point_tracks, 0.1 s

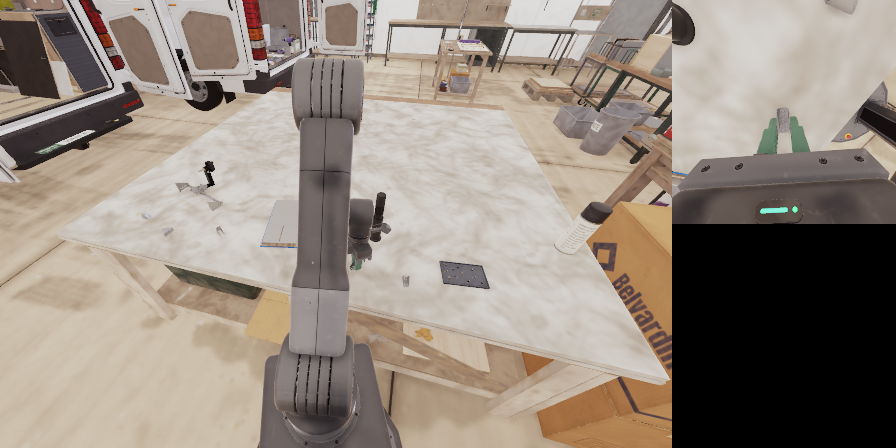R 68 133 855, 0 73 68, 33 64 -69, 16. Base. Camera 736, 0 -73 -68
0: (357.4, 237.7, 0.774)
1: (353.3, 258.6, 0.868)
2: (357.4, 266.7, 0.843)
base: (0.000, 0.000, 0.000)

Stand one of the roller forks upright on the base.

0: (350.1, 230.9, 0.779)
1: (348.6, 253.9, 0.868)
2: (348.9, 258.6, 0.853)
